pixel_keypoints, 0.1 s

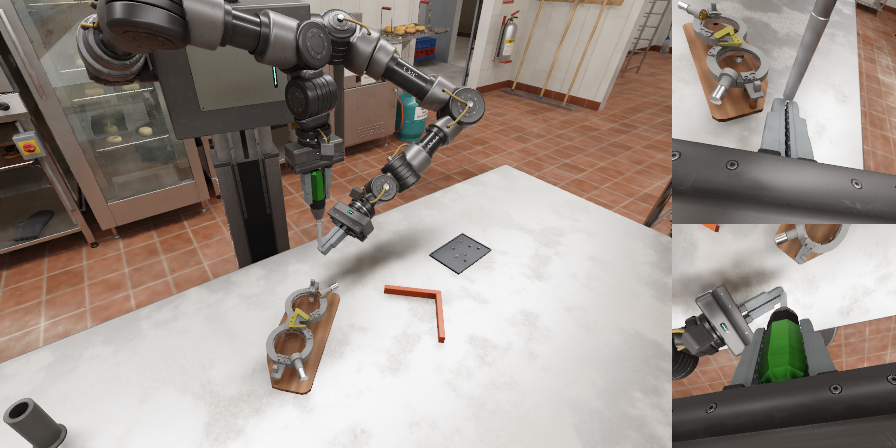R -41 -63 762, 2 81 58, -85 32 -42, 33. L -29 59 858, -67 70 -25, -67 -43 60, 2. Base. Camera 642, -2 -81 -59

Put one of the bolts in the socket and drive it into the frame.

R477376499485453491475457508 L520484500485533498489537503 B500500500
